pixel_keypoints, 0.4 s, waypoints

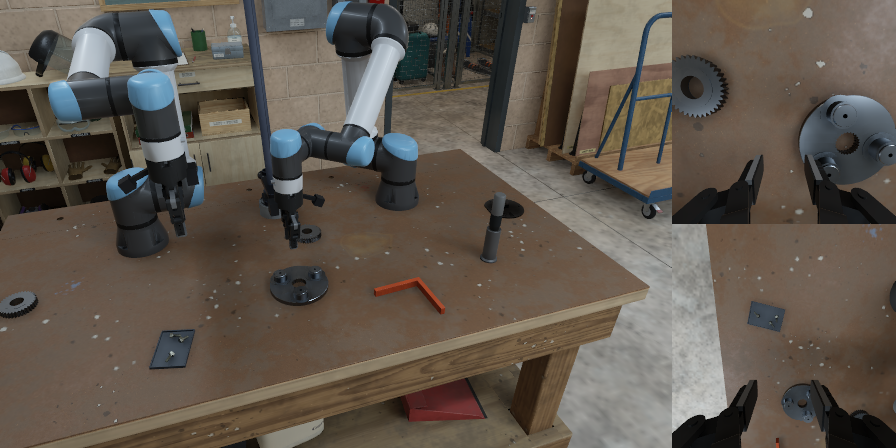R -328 -8 1023, 2 85 53, -30 -50 81, 56. L -124 35 1338, 0 85 52, 32 49 -81, 44. Camera 825, -1 -85 -52

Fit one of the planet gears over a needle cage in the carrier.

R332415500345506500343480500 L468442583471504580468487579
